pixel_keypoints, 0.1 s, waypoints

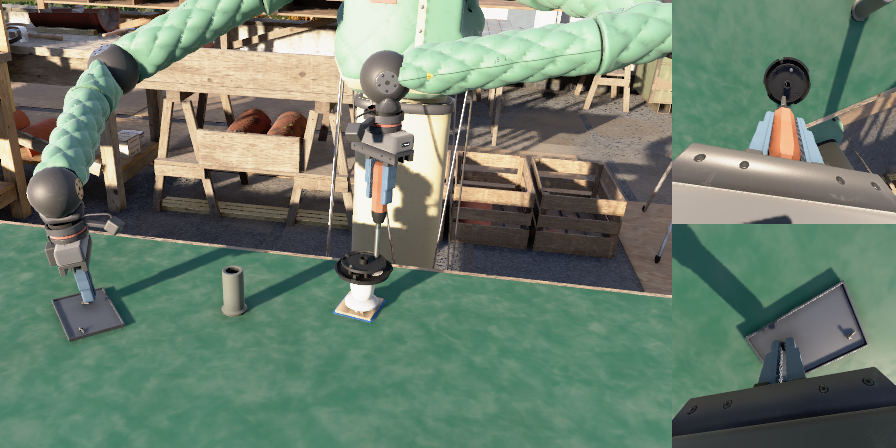R -463 129 1210, 10 89 45, 26 42 -87, 7. L 78 -54 1162, -3 91 41, -63 -33 70, 29. Base. Camera 668, 3 -91 -42

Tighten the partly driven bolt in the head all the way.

R235518500254595502253609497 L546357499538452490546457507 B500499500
